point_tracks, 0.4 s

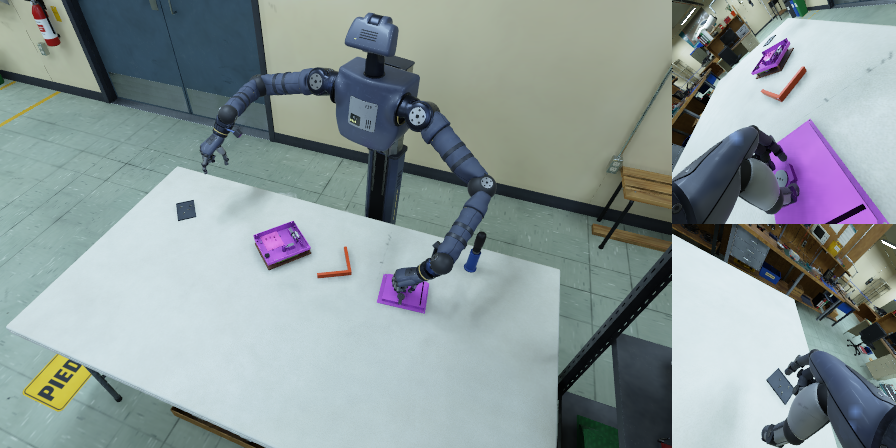R -490 -233 1696, 0 70 72, -78 45 -44, 53, tips 15 0 124, 15 93 125, 7 43 74, -10 40 66, -21 39 59. L 244 234 1514, 0 70 71, 97 19 -18, 22, tips 15 -21 124, 15 -72 125, 6 -44 74, -10 -40 66, -21 -39 59. Base. Camera 2042, 0 -70 -71
0: (208.4, 141.2, 1.610)
1: (222.8, 162.5, 1.712)
2: (206.6, 169.4, 1.680)
3: (0.015, 0.000, 0.124)
4: (0.015, 0.093, 0.125)
5: (0.007, 0.043, 0.074)
6: (-0.010, 0.040, 0.066)
7: (-0.021, 0.039, 0.059)
10: (406.3, 266.8, 1.428)
11: (407.9, 288.6, 1.510)
12: (396.6, 286.2, 1.518)
13: (0.015, -0.021, 0.124)
14: (0.015, -0.072, 0.125)
15: (0.006, -0.044, 0.074)
16: (-0.010, -0.040, 0.066)
17: (-0.021, -0.039, 0.059)
base: (0.000, 0.000, 0.000)

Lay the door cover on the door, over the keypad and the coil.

0: (208.5, 141.2, 1.610)
1: (222.9, 162.4, 1.712)
2: (206.6, 169.4, 1.680)
10: (406.0, 268.3, 1.434)
11: (407.6, 289.9, 1.516)
12: (396.3, 287.5, 1.523)
13: (0.015, -0.022, 0.124)
14: (0.015, -0.073, 0.125)
17: (-0.021, -0.039, 0.060)
